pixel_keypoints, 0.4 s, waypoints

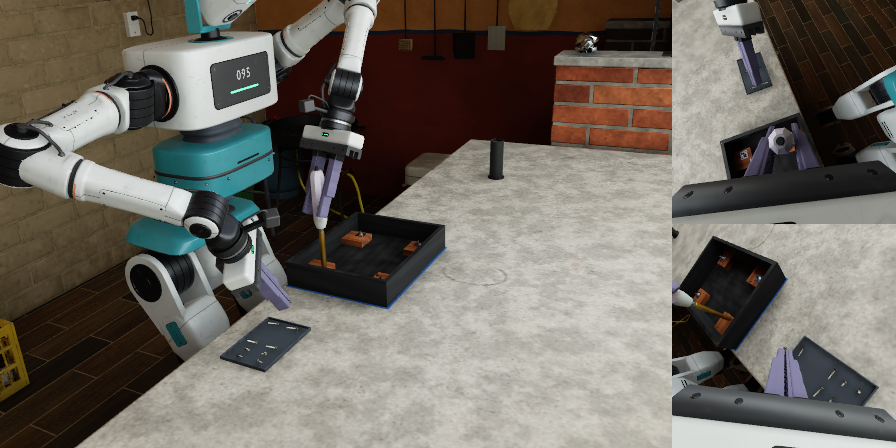R -101 143 1215, 41 61 68, 5 73 -68, 2. L -42 -29 1338, -23 97 4, -75 -21 63, 28. Base. Camera 637, -5 -93 -38

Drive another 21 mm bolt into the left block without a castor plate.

R415568504454594509457604513 L492396502475479495482482508 B500500500
